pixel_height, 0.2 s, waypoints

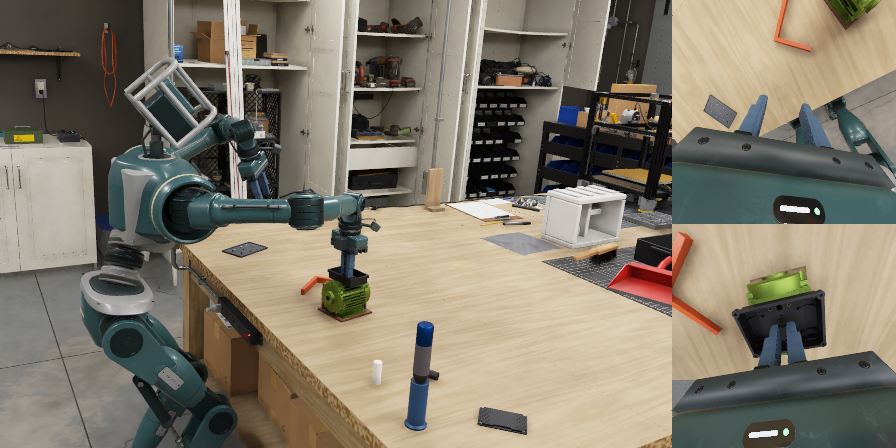R 71 670 1810, 0 100 0, 65 0 -76, 10. L -197 488 1962, 29 94 17, -24 24 -94, 45. Base. Camera 795, 2 28 96, 100 -6 0

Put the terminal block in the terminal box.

R346272121500500500497 L262194307500500500500 B500500500
